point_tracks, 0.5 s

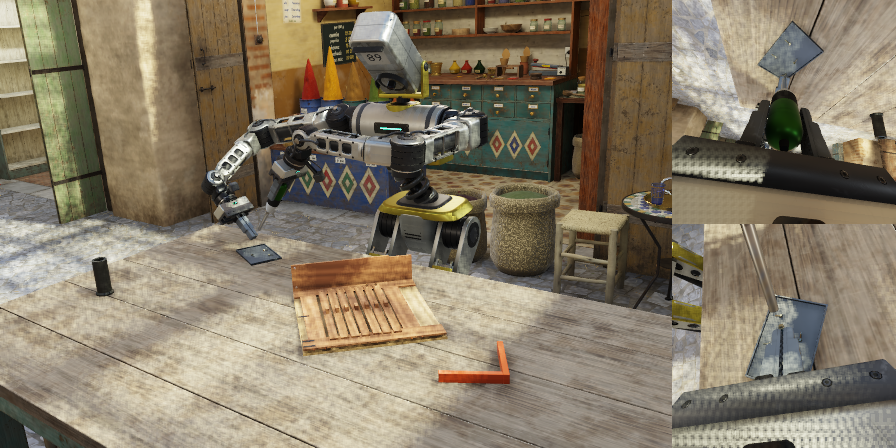R -253 32 1963, 61 77 -20, -60 28 -75, 2. L -167 -86 1855, -42 69 59, -60 27 -75, 36. Base. Camera 677, -6 -95 -30
0: (228.4, 203.5, 1.988)
1: (253.8, 232.7, 1.971)
2: (248.8, 234.8, 1.955)
10: (292.4, 161.3, 1.785)
11: (269.8, 195.2, 1.834)
12: (282.8, 190.5, 1.876)
base: (0.000, 0.000, 0.000)

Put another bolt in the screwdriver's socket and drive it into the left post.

0: (228.5, 203.4, 1.988)
1: (253.6, 232.7, 1.971)
2: (249.0, 234.6, 1.956)
10: (291.0, 164.1, 1.790)
11: (269.6, 197.3, 1.844)
12: (280.3, 193.5, 1.878)
